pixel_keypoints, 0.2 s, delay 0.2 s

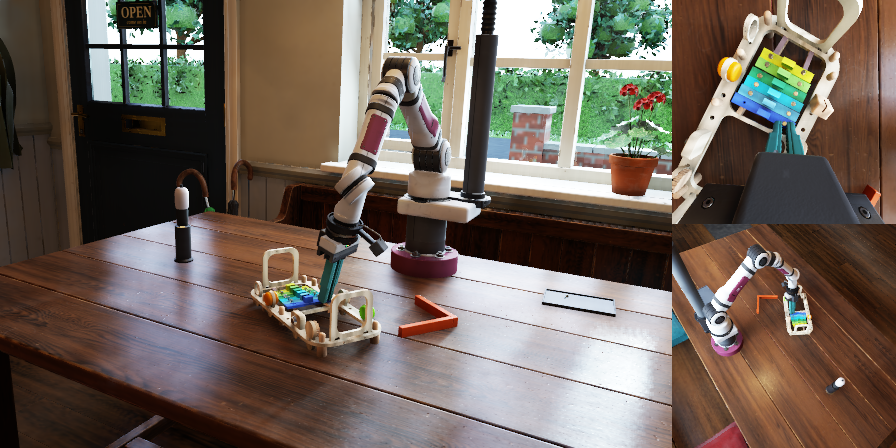R -20 142 1175, -22 87 44, 61 -23 76, 6. Camera 471, 3 -97 -24

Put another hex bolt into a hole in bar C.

R502528500483609495495599505
